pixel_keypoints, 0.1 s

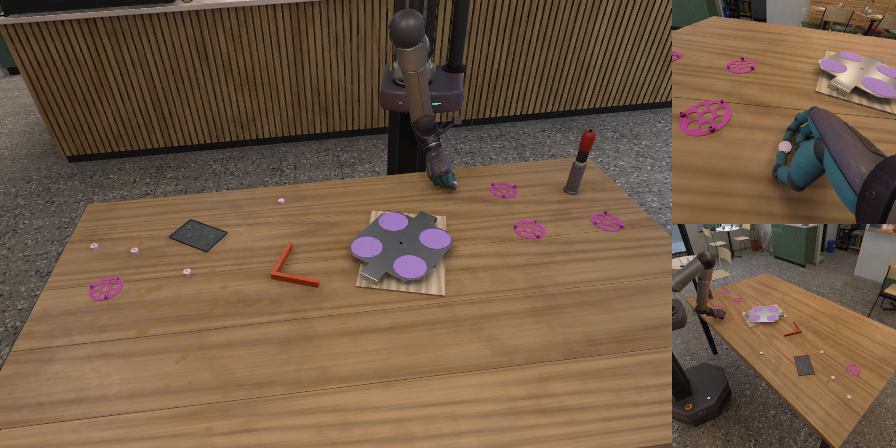R 390 -126 1532, 53 71 47, -15 62 -77, 7, tips 18 31 107, 18 61 108, 6 44 66, -10 41 60, -21 41 54. Base. Camera 877, -4 -78 -62

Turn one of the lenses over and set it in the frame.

R598403505616440499617445504t500501499i501496498m500500500r500500500l501499501
